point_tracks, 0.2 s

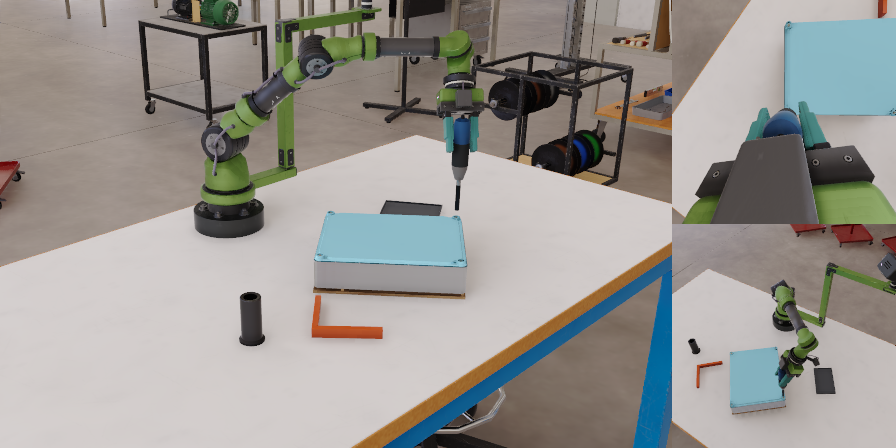R 272 -168 1818, 2 100 -7, -100 2 -8, 41. Camera 803, 0 -92 -39
0: (458.7, 90.6, 1.827)
1: (474.6, 145.2, 1.821)
2: (446.6, 145.5, 1.816)

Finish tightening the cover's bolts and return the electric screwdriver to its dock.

0: (458.7, 90.1, 1.826)
1: (465.6, 144.8, 1.819)
2: (455.8, 144.9, 1.817)
